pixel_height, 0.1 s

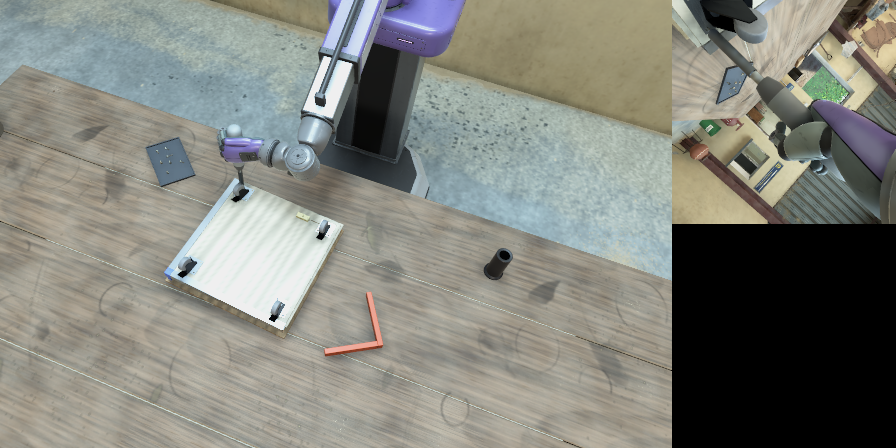R -213 911 831, -47 3 88, -87 17 -47, 0, tips 35 65 102, 19 32 74, 6 29 74, -8 26 69, -20 27 70. Base. Camera 1107, 5 85 53, 100 -5 0

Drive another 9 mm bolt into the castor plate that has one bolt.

R225129195499500500501t499503499i501500499m500500501r500503484l503500480
